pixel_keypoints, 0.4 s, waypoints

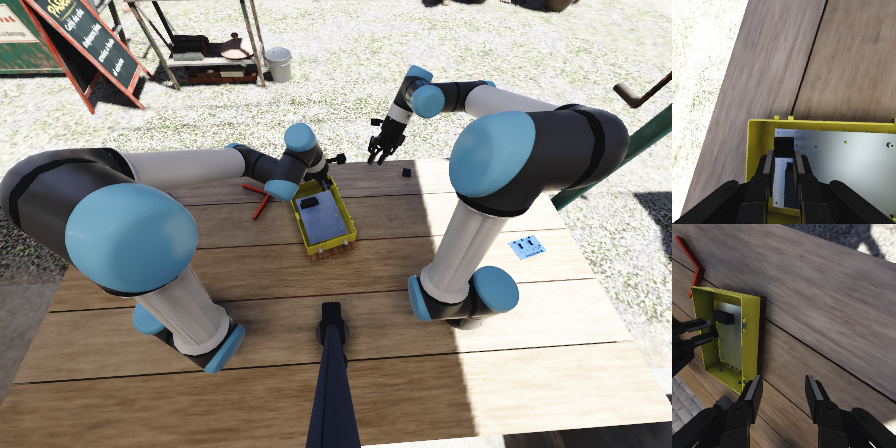R 147 -233 906, -35 72 60, 78 -14 61, 46. L -40 -151 899, 19 24 95, 36 89 -29, 19. Camera 847, 0 -50 -87

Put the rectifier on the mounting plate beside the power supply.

R571357530551399568565399536 L481409563485446546483440543
